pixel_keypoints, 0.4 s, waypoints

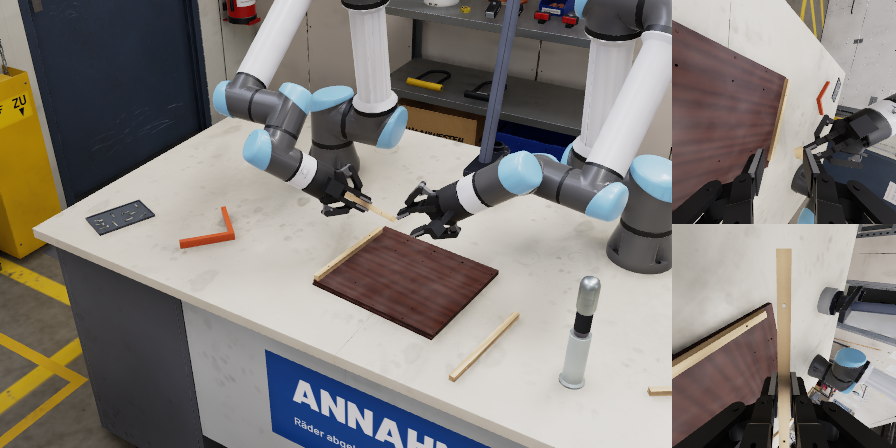R 55 -50 1734, 78 39 49, 46 -88 -4, 12. L 161 -5 1606, -66 33 67, -62 -75 -24, 42. Camera 1026, -2 -84 -54

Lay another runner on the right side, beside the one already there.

R489437487524478494527466497 L613465471571500482594527473
